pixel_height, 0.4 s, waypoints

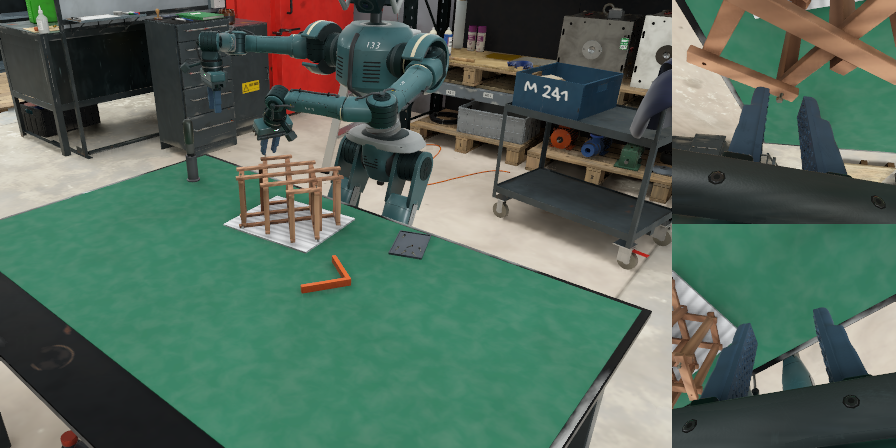R -394 520 1908, -1 100 0, -49 0 87, 46. L -206 611 1755, -21 88 43, -87 3 -49, 24. Base. Camera 821, 0 44 90, 100 -1 0

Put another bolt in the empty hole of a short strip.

L302151228467500482500 B500500500
